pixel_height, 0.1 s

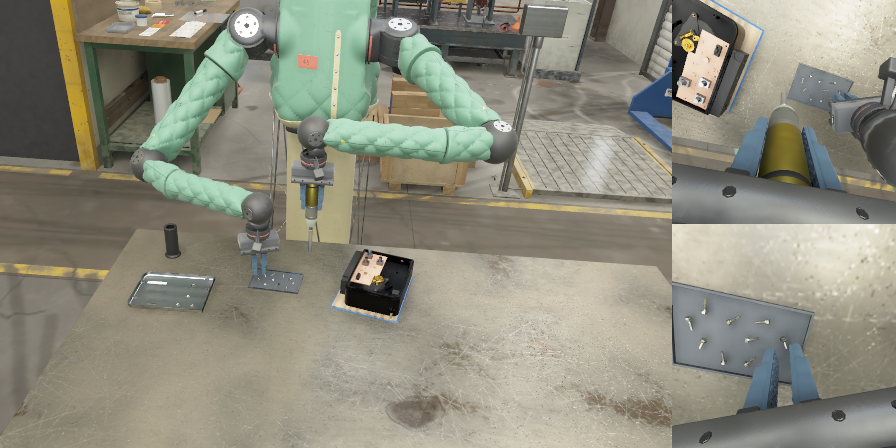R -171 1004 1402, 1 100 0, -95 1 -30, 13. L -24 773 1395, 0 100 0, -100 0 5, 34. Base. Camera 1041, 3 51 86, 100 -5 0

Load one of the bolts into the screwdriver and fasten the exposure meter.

R258270031500497500495 L311203269500500500467 B500500500
